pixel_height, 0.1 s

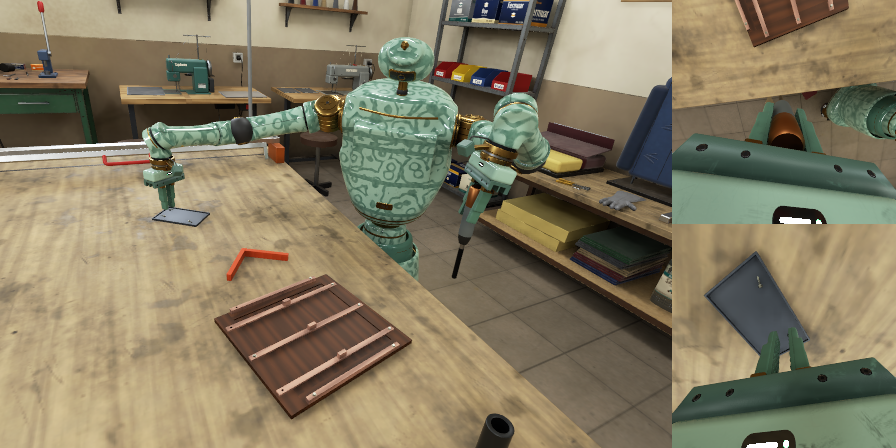R -483 547 1136, 2 100 -2, -49 -1 -87, 14. L 312 339 766, -21 98 -3, -12 0 99, 30. Base. Camera 598, 4 45 89, 100 -8 0

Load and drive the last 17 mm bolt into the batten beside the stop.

R163206040502511501500 L468212261500500500471 B500500500
